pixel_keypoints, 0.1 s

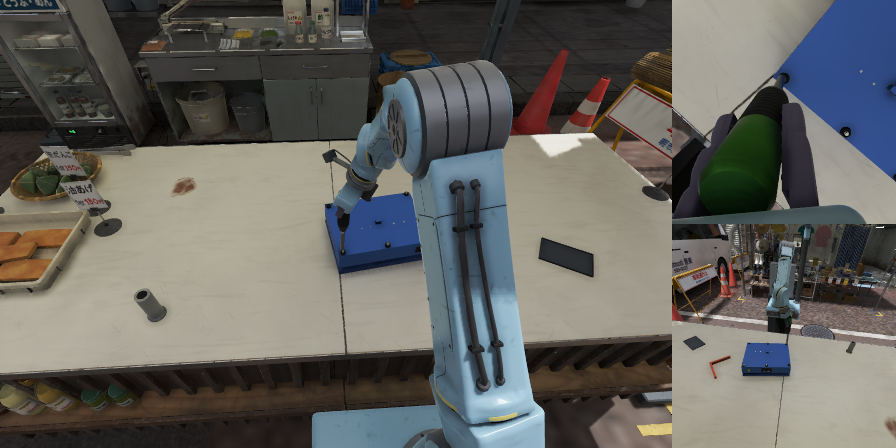R 25 -50 791, -31 54 78, 44 -64 63, 30. Base. Camera 796, 0 -70 -72

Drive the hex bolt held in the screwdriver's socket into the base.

R528422503508474515511466490 B500500500
